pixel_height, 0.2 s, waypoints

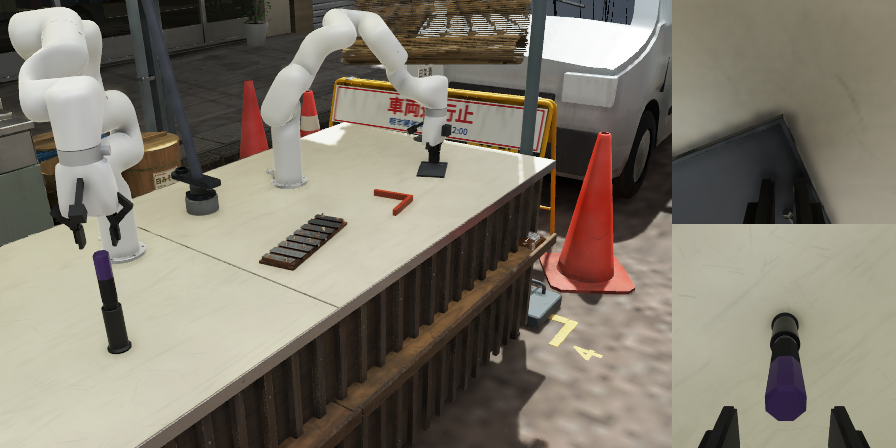R -471 500 1097, 0 100 0, -99 0 -14, 54. L 329 721 2181, 0 100 0, 59 0 81, 11. Camera 757, -1 41 91, 100 3 0

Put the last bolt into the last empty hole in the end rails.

L434155037500492500503
